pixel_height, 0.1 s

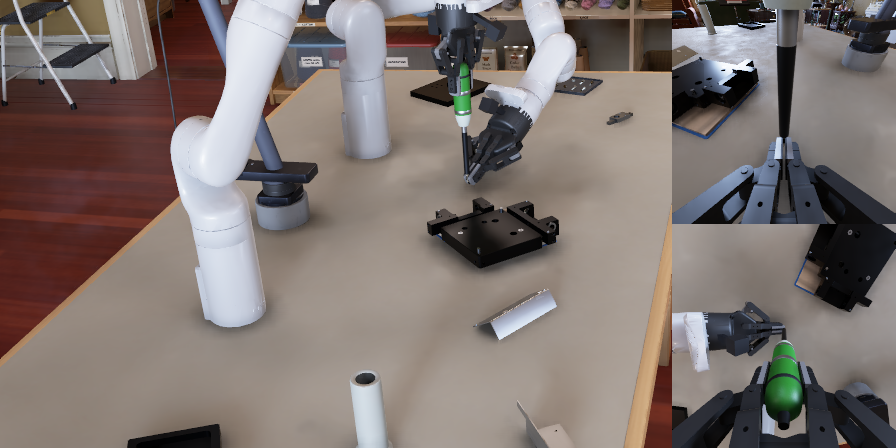R 155 624 1797, -1 100 0, -66 -1 -75, 31. L 172 816 1810, -64 47 -61, -70 -1 72, 2. Camera 851, -5 44 90, 99 12 0

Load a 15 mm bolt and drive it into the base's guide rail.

R459078227500473500469 L474171035500500500499
